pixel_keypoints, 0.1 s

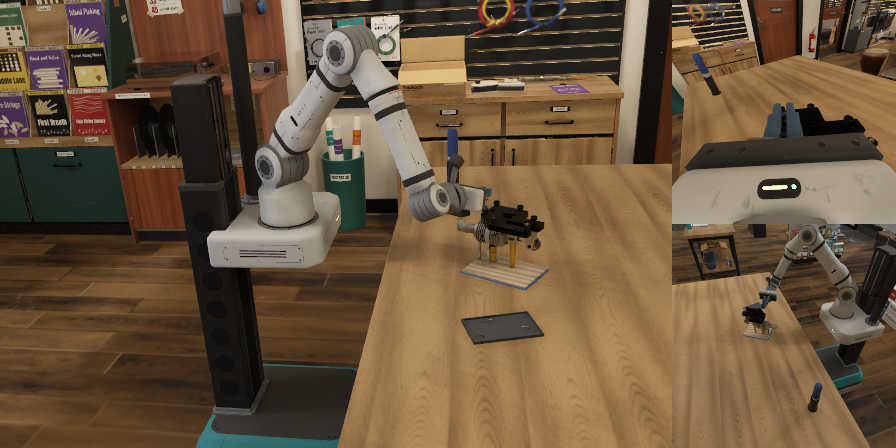R 353 -76 1589, 69 -14 71, 72 20 -66, 6. Base. Camera 758, -7 -92 -38

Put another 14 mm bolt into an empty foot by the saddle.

R616467511642455506649458509 B500500500
